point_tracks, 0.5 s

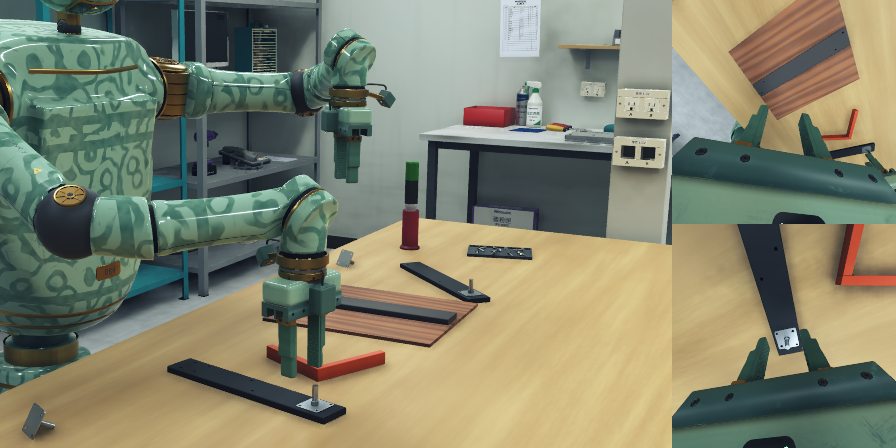R -46 187 1278, -1 98 20, 62 -15 77, 44. L 18 -89 1693, -3 98 20, 37 19 -91, 44. Base. Camera 502, 2 -98 -20
0: (301.6, 275.1, 1.254)
1: (285.5, 367.8, 1.253)
2: (316.1, 355.6, 1.302)
10: (347.2, 105.5, 1.669)
11: (352.1, 175.7, 1.664)
12: (338.6, 170.6, 1.722)
base: (0.000, 0.000, 0.000)

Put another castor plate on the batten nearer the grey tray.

0: (299.7, 272.0, 1.256)
1: (282.7, 364.4, 1.256)
2: (313.6, 352.4, 1.305)
10: (346.9, 105.5, 1.669)
11: (352.1, 175.7, 1.664)
12: (338.6, 170.7, 1.722)
